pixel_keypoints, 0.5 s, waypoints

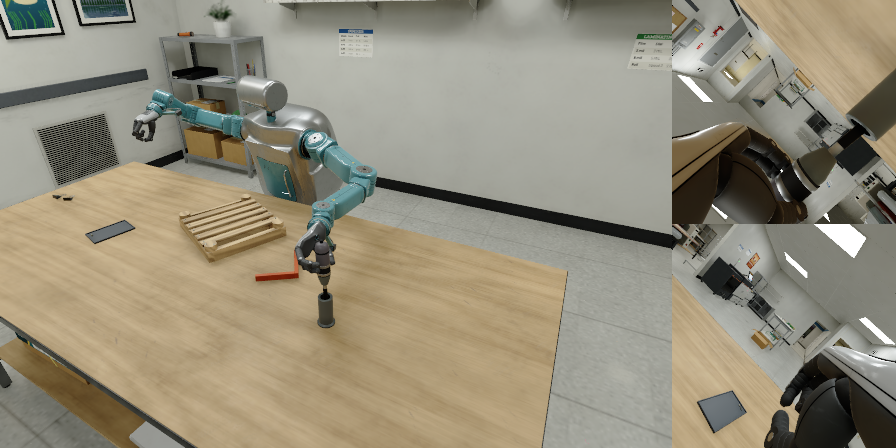R -772 -326 1631, -13 99 10, -32 5 -95, 1, tips 18 35 106, 19 58 107, 6 44 74. L -31 98 1001, 50 42 -75, 87 -26 43, 25, tips 15 -27 124, 24 -67 125, 6 -67 125. Base. Camera 761, -2 -87 -49

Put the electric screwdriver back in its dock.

R310332500311378504305377497t500500500i500500500m500500500 L465531506493561503482567510t503465486i498519494m499518492 B500500500
